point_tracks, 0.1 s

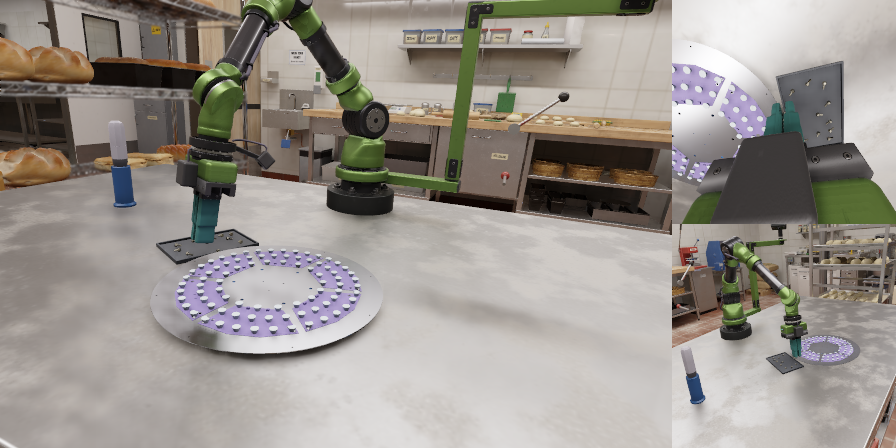R -215 16 643, -18 96 21, -62 -28 73, 6. Camera 263, 5 -95 -30
0: (210.2, 159.0, 0.618)
1: (205.0, 235.3, 0.633)
2: (198.8, 230.5, 0.653)

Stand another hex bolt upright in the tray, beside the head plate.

0: (194.1, 162.5, 0.598)
1: (201.3, 240.2, 0.624)
2: (192.9, 235.7, 0.641)
